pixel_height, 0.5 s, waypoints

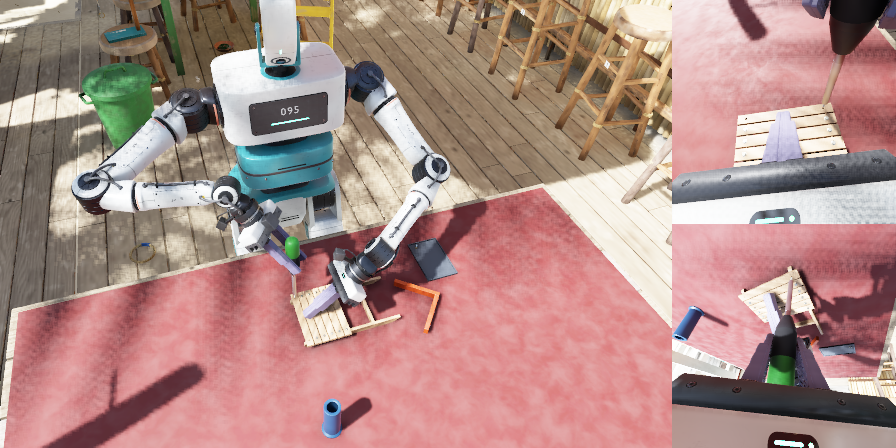R -83 1004 832, 61 77 -18, 28 0 96, 35. L -55 1147 777, -69 68 -24, -32 1 95, 0. Base. Camera 1186, 1 72 69, 100 -1 0

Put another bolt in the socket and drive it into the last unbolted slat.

R297263176500500500465 L309313029502500498504 B500500500
